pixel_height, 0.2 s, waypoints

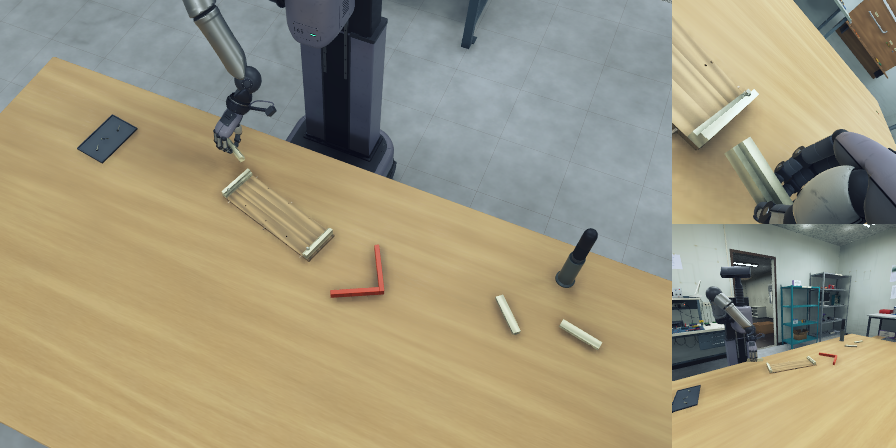R -297 1498 1188, 1 100 -1, -70 0 -71, 11, tips 13 26 105, 18 50 105, 3 48 105, -10 46 102. Base. Camera 1552, -1 85 53, 100 1 0

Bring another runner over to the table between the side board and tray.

R232146054500500500489t500511497i500494498m500497499r500499500 B501483500
